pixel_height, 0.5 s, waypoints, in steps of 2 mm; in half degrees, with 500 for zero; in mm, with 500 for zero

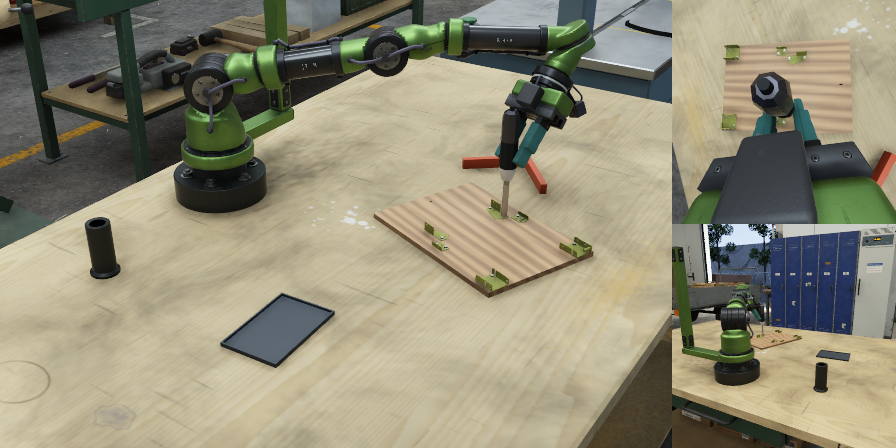R 283 620 1356, -48 77 -42, -66 0 75, 28. Camera 1503, -1 48 88, 100 2 0

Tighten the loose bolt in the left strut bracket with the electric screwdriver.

R511157440501500501472
